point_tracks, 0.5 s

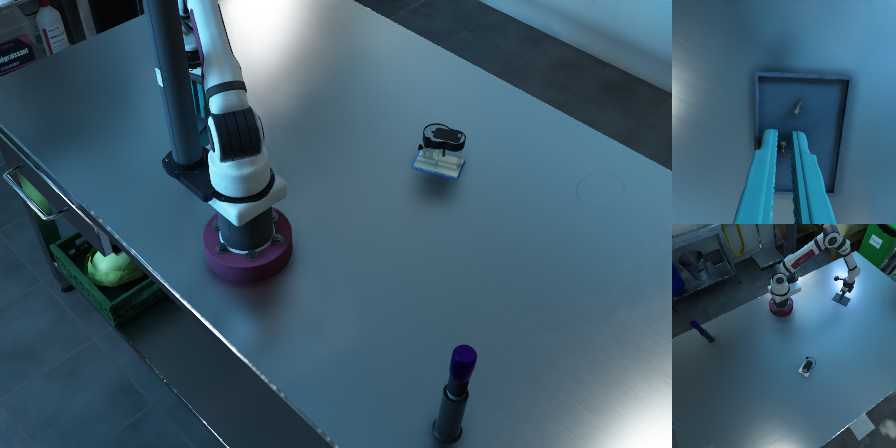R -311 -261 1727, -2 68 73, -91 -32 27, 11. Camera 1102, 1 -69 -73
0: (193.3, 65.9, 1.640)
1: (205.4, 111.4, 1.723)
2: (193.9, 107.7, 1.732)

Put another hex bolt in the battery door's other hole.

0: (193.4, 68.9, 1.644)
1: (205.5, 114.1, 1.728)
2: (194.0, 110.4, 1.736)
